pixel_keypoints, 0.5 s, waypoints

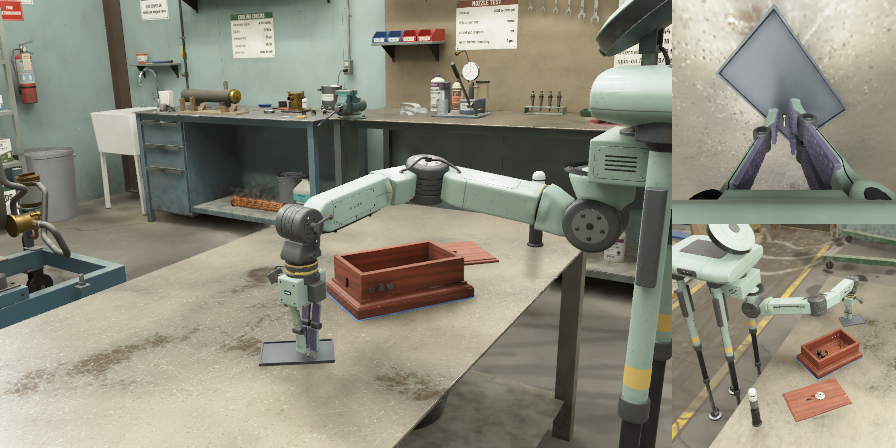R -60 235 1272, 3 96 27, 63 -23 74, 12. Base. Camera 1359, -3 -96 -27

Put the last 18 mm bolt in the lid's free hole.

R467600504464689503475680503
